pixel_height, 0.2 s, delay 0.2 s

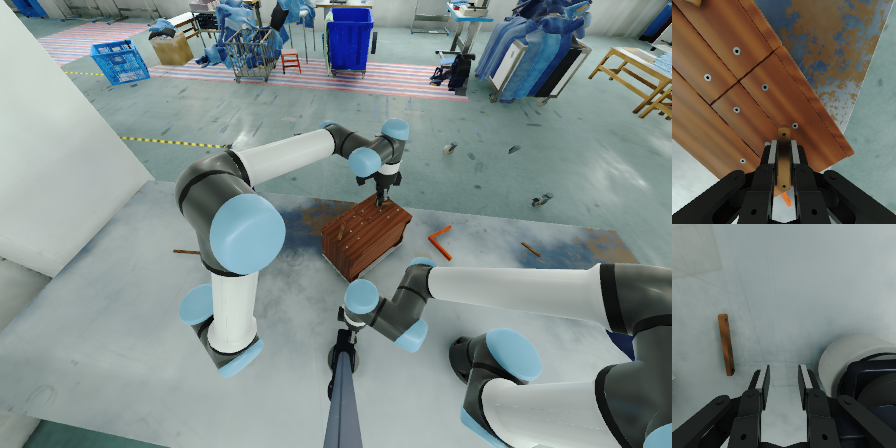R 59 793 179, 0 100 -1, -20 -1 -98, 30. L 165 618 583, 0 100 -1, -5 1 100, 11. Camera 856, 0 80 60, 100 0 0

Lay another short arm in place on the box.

R353325063 L377198227501500499489
